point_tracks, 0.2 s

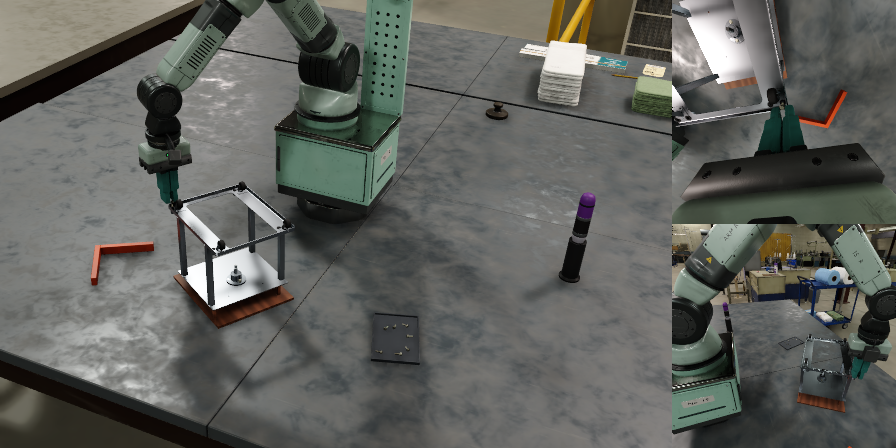R -352 -61 1625, -3 84 54, -81 29 -50, 6. Camera 1026, 4 -85 -53
0: (163.1, 142.7, 1.561)
1: (173.8, 192.3, 1.632)
2: (162.2, 195.7, 1.619)

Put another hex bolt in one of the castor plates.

0: (163.2, 143.6, 1.562)
1: (174.0, 193.1, 1.633)
2: (162.1, 196.6, 1.619)
